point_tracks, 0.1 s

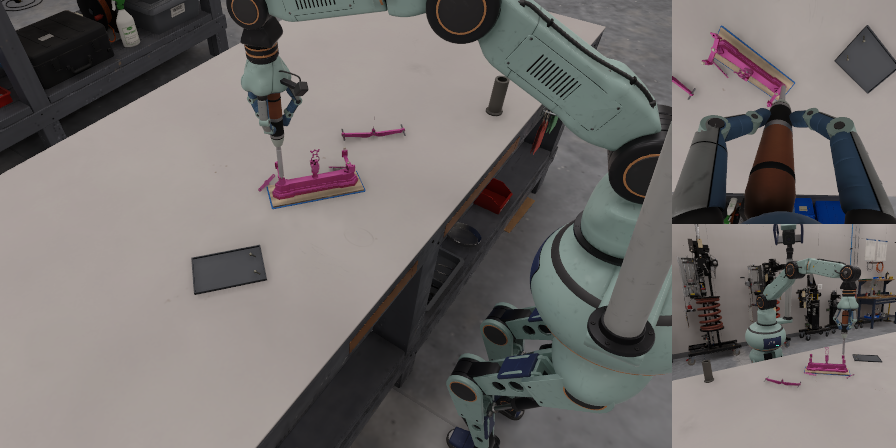R -129 -205 1030, 3 67 74, -93 29 -23, 22, tips 0 -25 145, 15 7 144, -14 6 144. Base. Camera 836, -1 -69 -73
0: (264.0, 69.7, 0.941)
1: (281.4, 119.9, 1.035)
2: (261.8, 125.0, 1.025)
3: (0.000, -0.025, 0.145)
4: (0.015, 0.007, 0.144)
5: (-0.014, 0.006, 0.144)
base: (0.000, 0.000, 0.000)

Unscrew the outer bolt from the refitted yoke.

0: (265.3, 69.5, 0.938)
1: (277.6, 119.3, 1.034)
2: (267.2, 125.1, 1.021)
3: (0.000, 0.005, 0.128)
4: (-0.009, -0.012, 0.125)
5: (0.009, -0.013, 0.125)
